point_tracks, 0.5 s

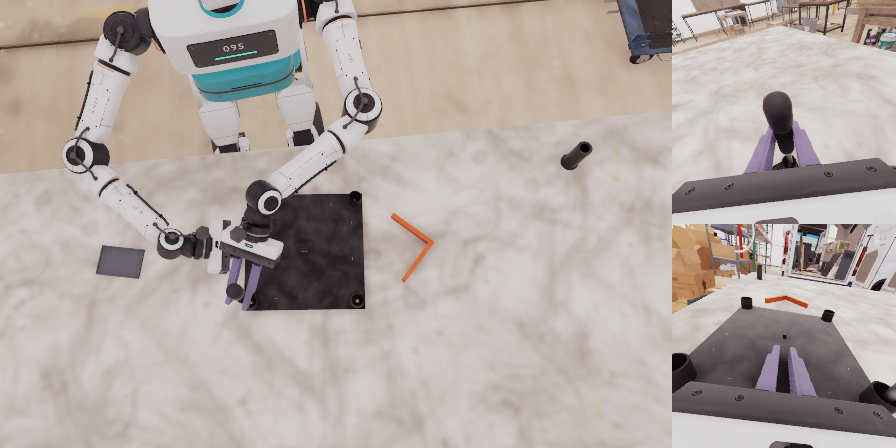R -159 68 1379, 93 7 35, 3 96 -27, 17. L -224 176 1219, -27 90 33, -94 -32 10, 29. Base. Camera 1375, -1 -26 -96
0: (227.0, 246.4, 1.336)
1: (273.5, 242.2, 1.384)
2: (273.5, 256.0, 1.374)
10: (248.5, 253.8, 1.178)
11: (227.2, 296.5, 1.221)
12: (247.0, 303.6, 1.216)
base: (0.000, 0.000, 0.000)

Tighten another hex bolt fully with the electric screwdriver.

0: (227.2, 246.9, 1.340)
1: (273.5, 242.7, 1.388)
2: (273.4, 256.5, 1.378)
10: (249.6, 254.8, 1.185)
11: (234.4, 299.4, 1.226)
12: (242.5, 302.3, 1.224)
